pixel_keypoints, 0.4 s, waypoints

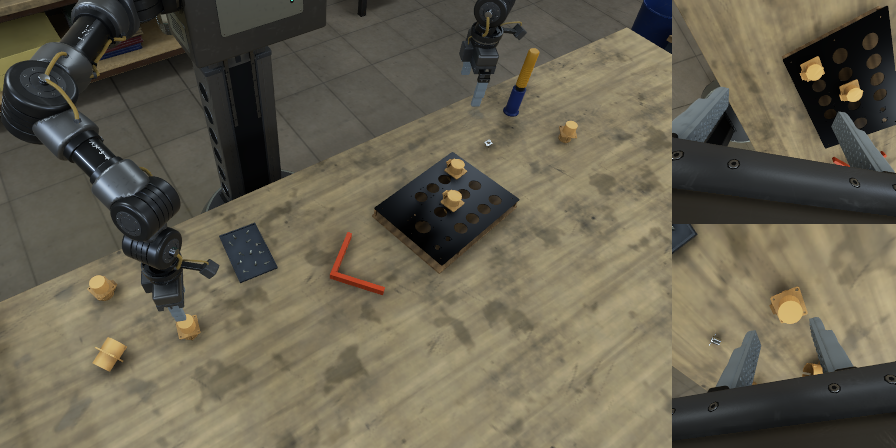R -315 157 1024, -3 60 80, 21 79 -58, 53. L 329 -338 1239, -3 60 80, 4 80 -60, 110. Base. Camera 1047, 3 -60 -80

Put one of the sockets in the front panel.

R333587528346608525346656525 L646227500639318500628267500
